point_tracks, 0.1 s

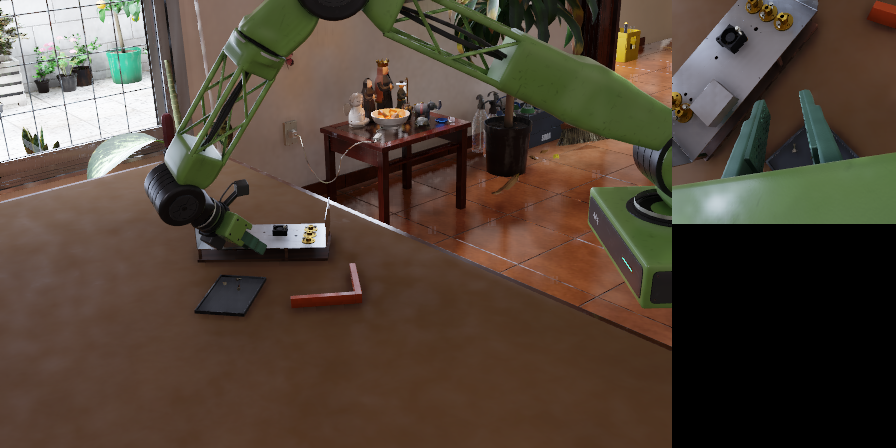R -159 46 1611, 52 41 75, 73 24 -64, 34. Base. Camera 725, -4 -92 -39
0: (217.2, 221.2, 1.521)
1: (246.3, 242.7, 1.628)
2: (264.4, 249.7, 1.593)
base: (0.000, 0.000, 0.000)

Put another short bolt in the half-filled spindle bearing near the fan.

0: (203.6, 235.8, 1.512)
1: (240.2, 249.1, 1.618)
2: (256.7, 257.0, 1.581)
